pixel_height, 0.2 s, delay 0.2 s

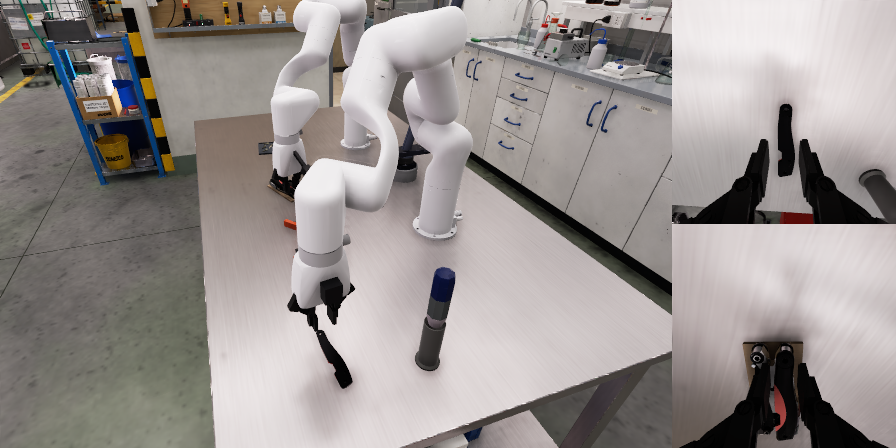R -145 595 1108, 1 100 0, -76 1 -65, 28. L -26 560 517, 0 100 0, 91 0 42, 31. Camera 645, 0 56 83, 100 0 0

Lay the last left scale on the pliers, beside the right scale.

R290176076500500500500 L322313085500500500501
